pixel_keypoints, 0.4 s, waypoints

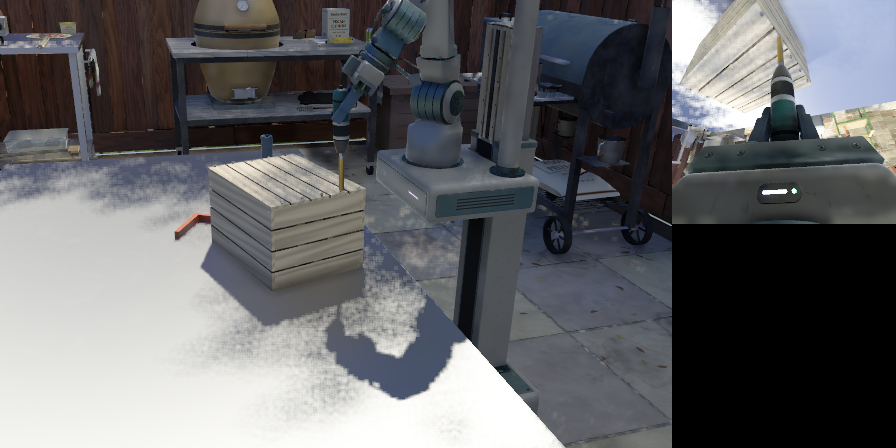R 4 -223 1364, -57 78 26, 7 37 -93, 34. Base. Camera 662, 2 -93 -37

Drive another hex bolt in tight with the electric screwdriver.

R535254497501327486502330509 B500500500
